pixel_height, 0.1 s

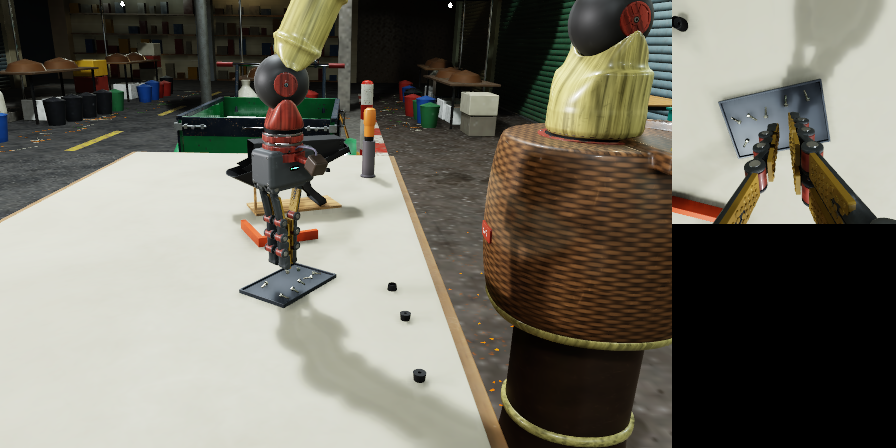R -81 337 858, 0 100 1, -70 1 -71, 12. Base. Camera 400, 0 31 95, 100 -1 0

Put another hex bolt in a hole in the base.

R284256058499502500500 B500500500
